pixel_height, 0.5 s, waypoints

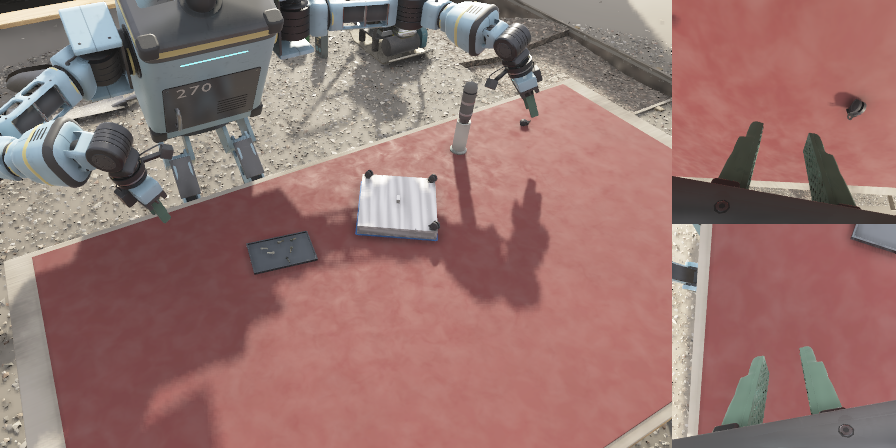R -380 788 845, 18 97 19, 75 -1 -67, 30. L 545 789 1276, 45 89 -5, -1 6 100, 39. Base. Camera 909, 0 70 72, 100 -1 0

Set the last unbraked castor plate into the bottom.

R158211122 L525107065507515490500 B500500500
